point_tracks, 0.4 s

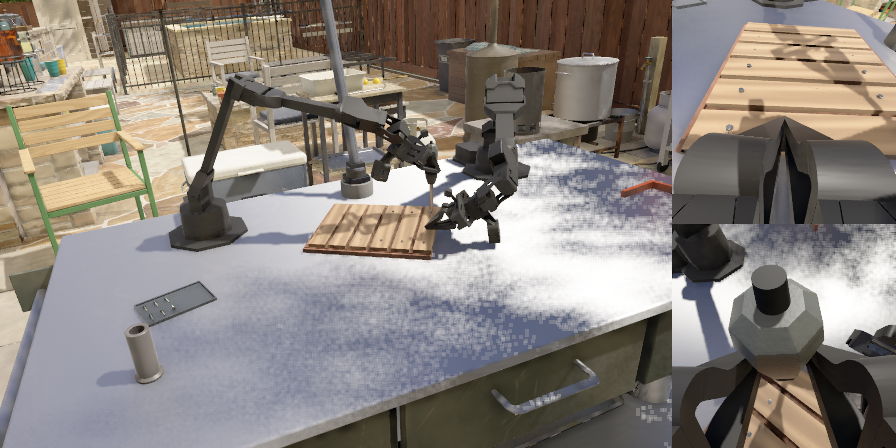R 249 -141 1315, 71 49 50, 36 35 -86, 31. L 230 7 1245, -74 48 48, 29 -42 86, 0. Camera 574, -8 -91 -41
0: (401.5, 141.2, 1.255)
1: (426.6, 165.5, 1.337)
2: (436.9, 170.6, 1.293)
10: (472.0, 201.3, 1.188)
11: (429.8, 224.0, 1.254)
12: (428.7, 227.5, 1.237)

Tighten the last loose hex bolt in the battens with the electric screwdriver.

0: (401.3, 141.9, 1.257)
1: (427.0, 166.5, 1.336)
2: (436.3, 171.1, 1.296)
10: (472.0, 201.4, 1.188)
11: (429.8, 224.1, 1.254)
12: (428.7, 227.5, 1.237)
